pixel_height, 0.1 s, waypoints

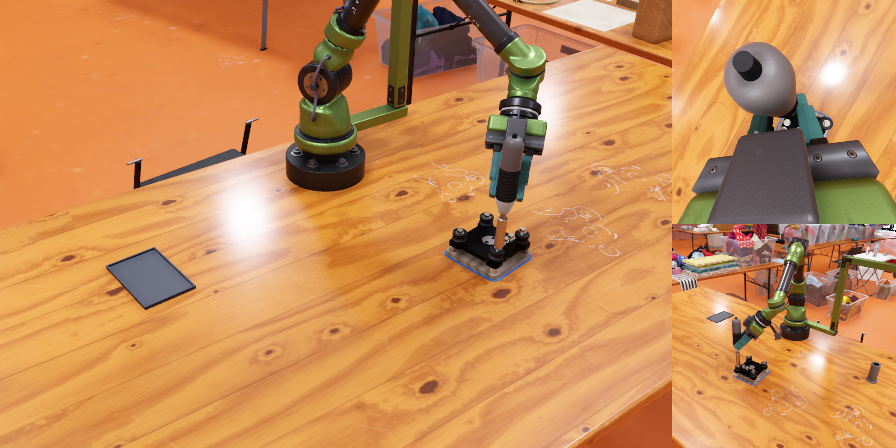R 291 654 1117, -17 77 -62, -96 0 27, 33. Camera 815, 1 54 84, 100 -1 0

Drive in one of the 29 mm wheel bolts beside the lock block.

R504192160501500500467
